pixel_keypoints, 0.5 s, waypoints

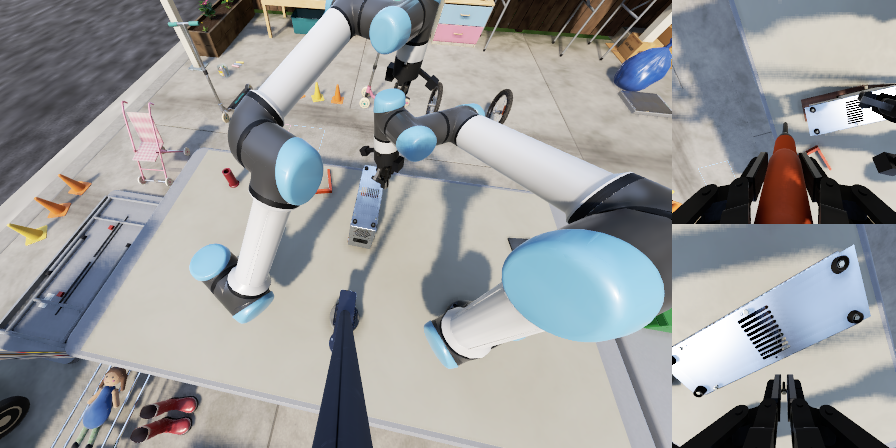R 170 -146 781, 14 55 82, 65 -68 34, 6. L 202 -384 740, 1 49 87, -44 78 -43, 42. Camera 846, 0 -49 -87

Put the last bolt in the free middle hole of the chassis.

R542403539540445533543442529 L569265499557332502562319496
